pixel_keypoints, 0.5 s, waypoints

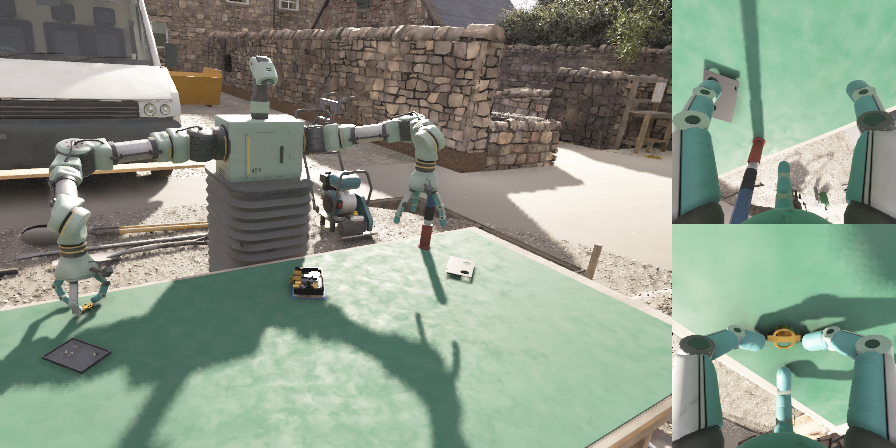R -655 211 1142, -8 93 35, -67 21 -71, 46, tips 0 -31 132, 27 15 133, -27 16 133. L 257 -24 1395, -7 93 36, -86 12 -49, 142, tips 0 82 147, 71 -41 147, -71 -41 147. Base. Camera 650, 7 -93 -35

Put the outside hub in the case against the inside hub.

R241560501258617498236628505t500503499i493497497m507497497 L586432500560492500599483500 B500500500
